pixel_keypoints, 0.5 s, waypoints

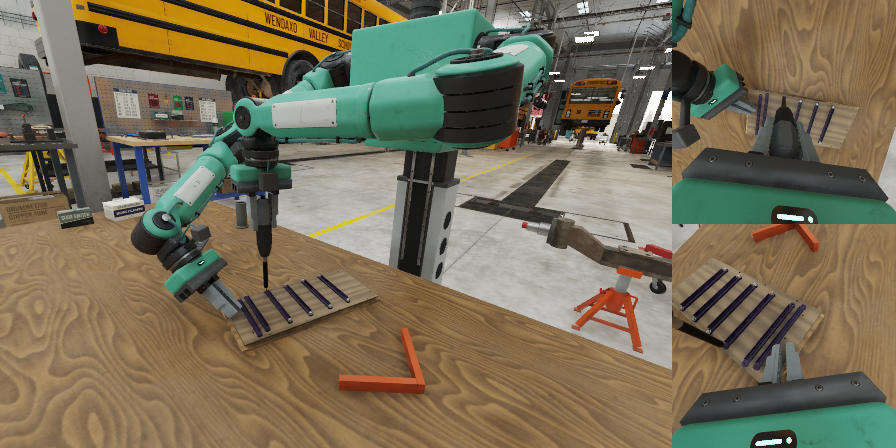R -207 169 599, 67 74 10, -21 31 -93, 7. L -153 -2 633, -4 94 32, 83 -15 54, 30. Base. Camera 1155, 4 -94 -33

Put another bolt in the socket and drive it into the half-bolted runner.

R353559500401617505391631495 L425413502436495497418499506 B500500500
